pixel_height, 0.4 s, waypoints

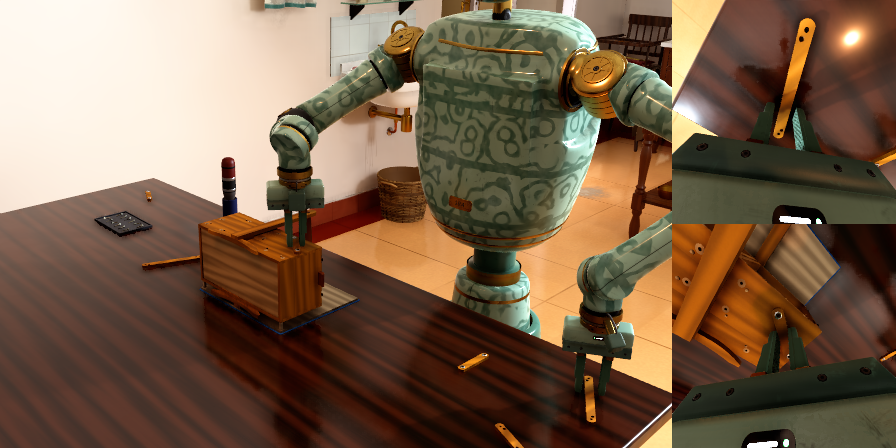R -75 586 1441, 0 100 0, 99 0 14, 13. L 453 742 1160, 0 100 0, -96 0 26, 28. Base. Camera 757, 0 36 93, 100 -1 0

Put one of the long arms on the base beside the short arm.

R295239171500500500487 L589386013
